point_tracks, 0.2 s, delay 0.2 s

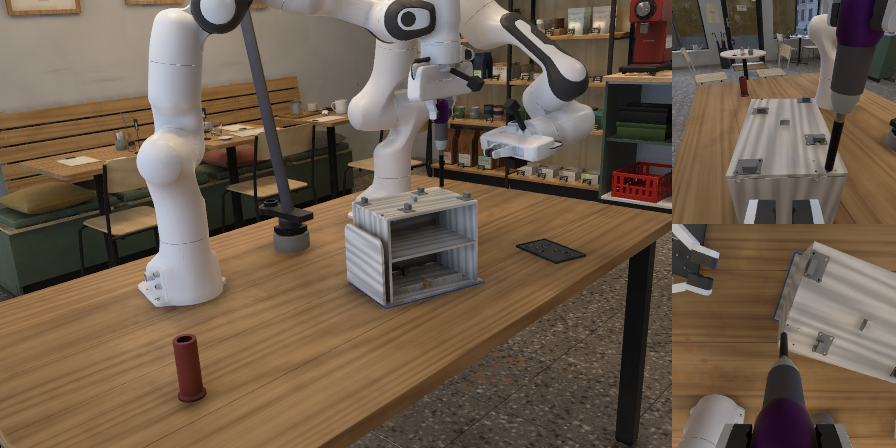R 242 -256 1477, 6 96 29, -71 24 -66, 36. L 364 -165 1492, -89 32 -32, -41 -25 88, 10. Camera 1343, -6 -95 -30
0: (439.8, 57.3, 1.442)
1: (447.7, 109.7, 1.495)
2: (432.8, 112.8, 1.458)
10: (533.0, 137.2, 1.531)
11: (488.1, 150.9, 1.505)
12: (496.0, 152.8, 1.479)

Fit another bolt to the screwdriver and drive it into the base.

0: (438.6, 57.2, 1.438)
1: (445.5, 109.9, 1.488)
2: (433.1, 112.6, 1.457)
10: (533.0, 137.2, 1.531)
11: (488.1, 150.8, 1.505)
12: (496.0, 152.8, 1.479)
